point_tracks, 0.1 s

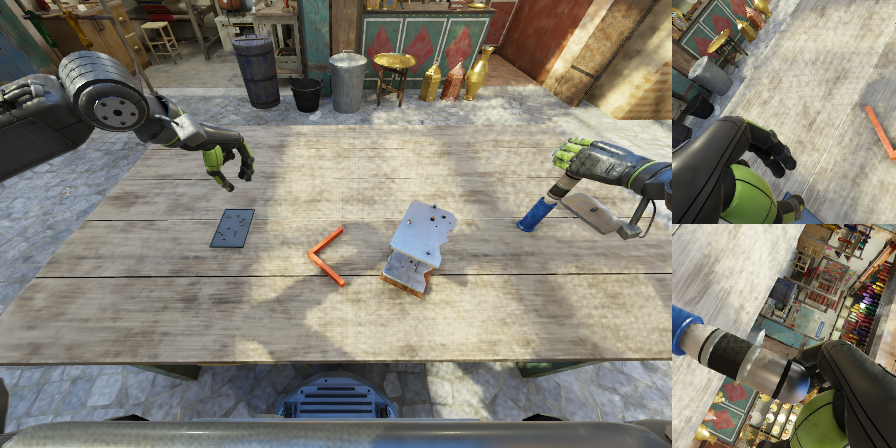R 602 -155 591, 48 -40 78, -86 -37 35, 64, tips 15 8 124, 21 86 125, 4 86 125, -12 87 122, -27 87 110. L -199 -89 478, 0 64 77, -50 66 -56, 24, tips 15 -27 124, 24 -66 125, 7 -67 125, -10 -40 66, -21 -39 60. Base. Head 0 50. Camera 563, 0 -64 -77
0: (596.1, 171.7, 0.497)
1: (599.1, 165.2, 0.576)
2: (558.1, 155.9, 0.605)
3: (0.015, 0.008, 0.124)
4: (0.021, 0.086, 0.125)
5: (0.004, 0.086, 0.125)
6: (-0.012, 0.087, 0.122)
7: (-0.027, 0.087, 0.110)
10: (212.1, 120.6, 0.386)
11: (227.4, 185.0, 0.466)
12: (243.6, 172.7, 0.491)
13: (0.015, -0.027, 0.124)
14: (0.024, -0.066, 0.125)
15: (0.007, -0.067, 0.125)
16: (-0.010, -0.040, 0.066)
17: (-0.021, -0.039, 0.060)
base: (0.000, 0.000, 0.000)
head: (0.001, 0.872)

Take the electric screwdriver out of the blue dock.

0: (582.9, 180.9, 0.517)
1: (587.8, 173.5, 0.596)
2: (548.3, 164.5, 0.626)
4: (0.021, 0.087, 0.125)
7: (-0.028, 0.089, 0.109)
10: (212.3, 120.6, 0.386)
11: (227.4, 185.1, 0.466)
12: (243.8, 172.6, 0.491)
14: (0.024, -0.067, 0.125)
16: (-0.010, -0.040, 0.065)
17: (-0.021, -0.039, 0.059)
